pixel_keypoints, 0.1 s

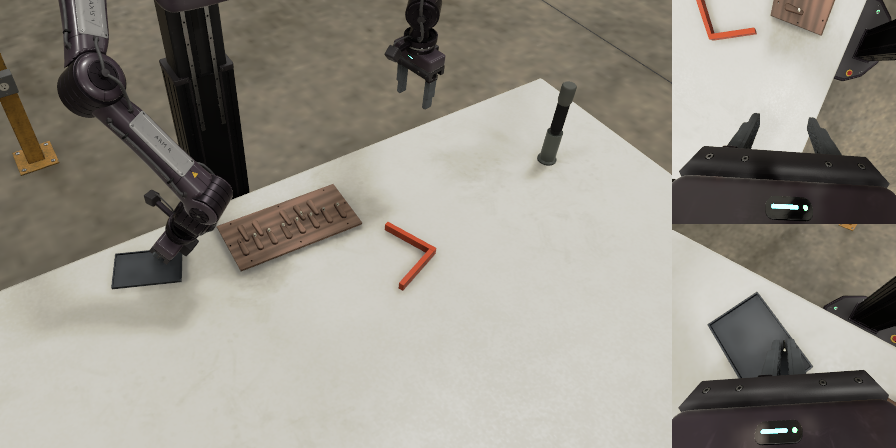R -386 62 1477, -52 39 76, 40 -67 62, 9. L 173 -286 1479, 0 68 73, -65 -56 52, 68. Base. Camera 1148, 0 -68 -74

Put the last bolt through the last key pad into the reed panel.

R344510501323546503328536499 L582235500563292500591320500 B500500500
